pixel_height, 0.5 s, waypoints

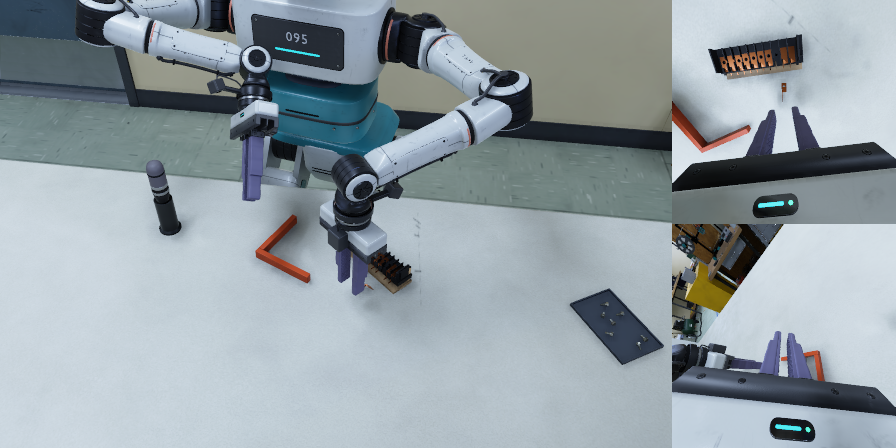R -161 788 879, -1 61 -79, -52 67 53, 12. L 29 907 762, 0 100 0, 64 0 -77, 30. Base. Camera 961, 0 70 71, 100 0 0

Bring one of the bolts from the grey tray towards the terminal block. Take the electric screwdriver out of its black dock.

R250193173 L350276067500500500500 B500500500
